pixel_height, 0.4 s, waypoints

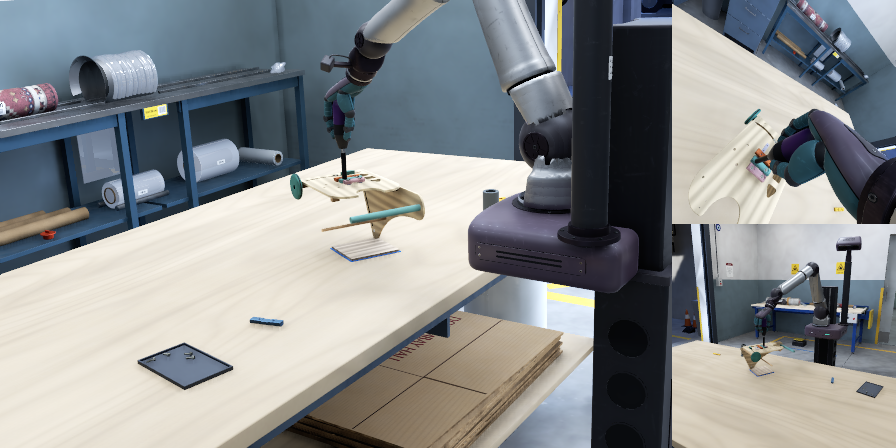R -10 343 1863, 0 100 2, -59 -2 81, 26, tips 17 25 124, 21 66 125, 4 65 125, -12 61 122, -28 62 109. Base. Camera 622, -2 28 96, 100 6 0

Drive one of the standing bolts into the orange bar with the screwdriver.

R340130285500499500485t502535486i499480493m501491496r500500500l500500500
